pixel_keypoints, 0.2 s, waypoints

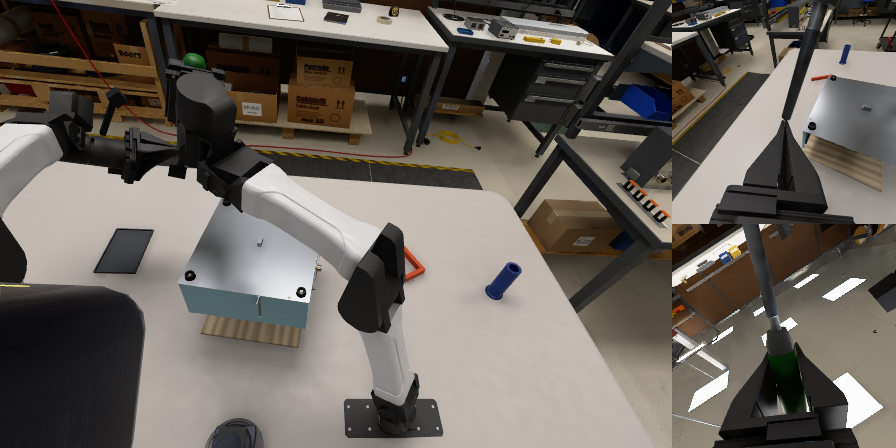R -260 -234 590, -27 -84 48, -87 -1 -50, 29. L -330 -155 690, 79 5 61, 27 87 -41, 1. Camera 1497, 12 -70 -71

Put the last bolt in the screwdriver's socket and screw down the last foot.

R356375497365307495342299505 L272371500342393501341384498
